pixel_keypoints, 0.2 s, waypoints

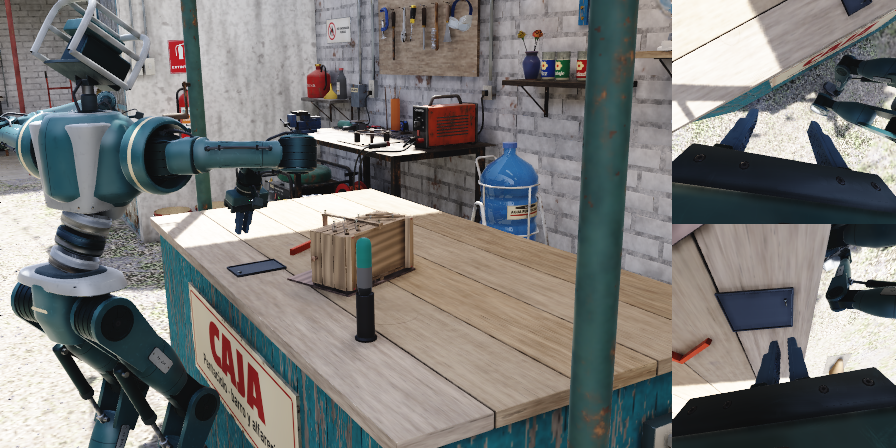R -261 13 1935, -20 84 50, -79 16 -59, 12. L -647 -189 2212, 36 92 14, -26 24 -93, 69. Base. Camera 599, -3 -97 -24

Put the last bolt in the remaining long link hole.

R412456501411509501401512501 L282357500 B500500500
